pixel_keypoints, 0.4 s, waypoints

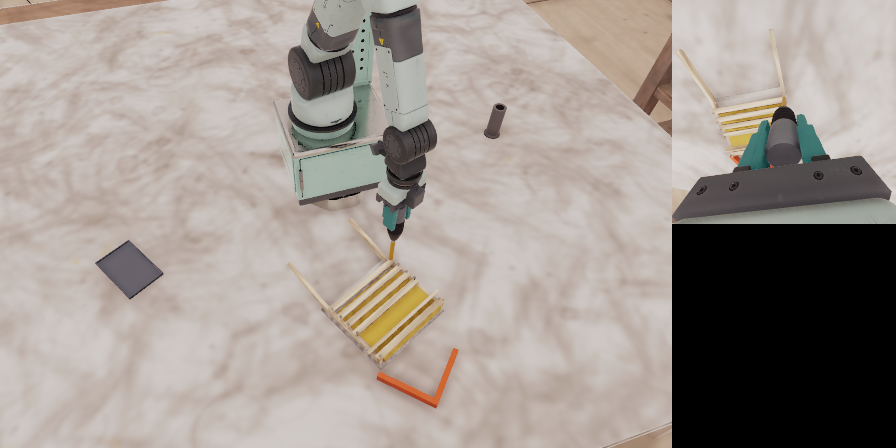R 130 -14 1055, -1 61 79, 73 -53 42, 36. Camera 1010, 0 -62 -78

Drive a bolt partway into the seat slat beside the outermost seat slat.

R566430499556492506562485492
